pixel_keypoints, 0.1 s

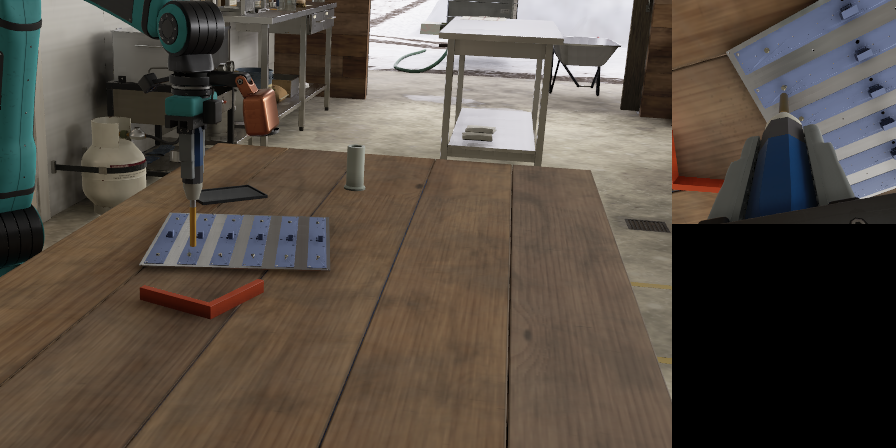R -233 -90 1472, -3 96 26, 22 -25 94, 31. Base. Camera 502, 3 -96 -29

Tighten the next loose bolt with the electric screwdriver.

R357306496356418508360414488 B500500500
